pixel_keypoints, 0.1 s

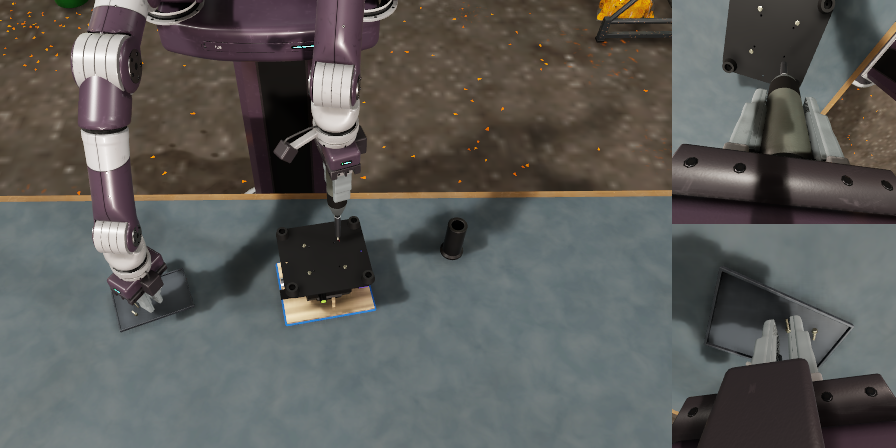R -360 148 1222, 1 59 81, -54 68 -49, 14. L 2 -67 1068, 2 58 81, -32 -77 56, 35. Base. Camera 1101, -1 -59 -81

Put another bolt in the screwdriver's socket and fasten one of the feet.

R299563500 L500368503496426500505456505 B500500500
